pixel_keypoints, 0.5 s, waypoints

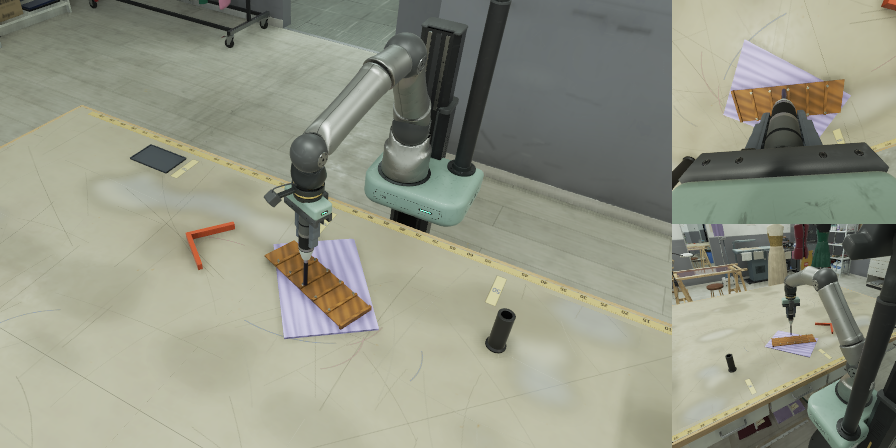R -65 29 1266, -5 76 65, -64 -52 56, 36. Base. Camera 1030, 5 -76 -65

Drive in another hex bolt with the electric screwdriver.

R468451505471519513465512497
